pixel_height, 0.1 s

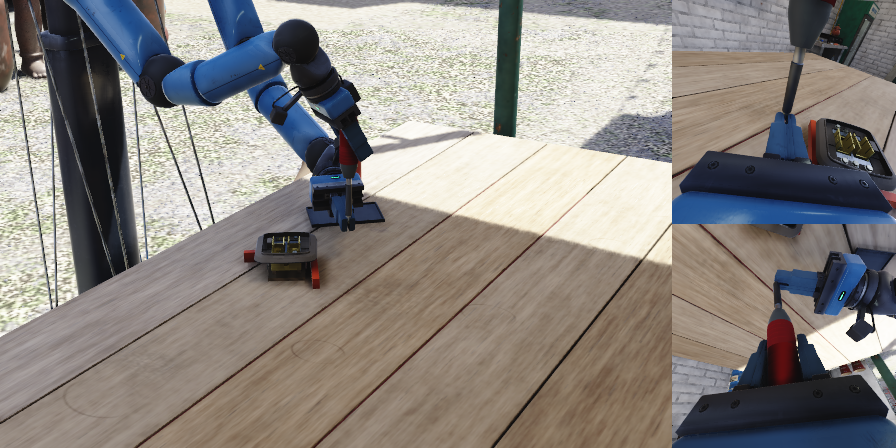R 26 522 1555, 44 88 20, -42 1 91, 38. L 6 661 1558, 20 22 -96, -98 -1 -20, 3. Base. Camera 740, -1 39 92, 100 2 0

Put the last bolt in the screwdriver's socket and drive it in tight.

R356147219500501500490 L346220080500500500497 B500500500
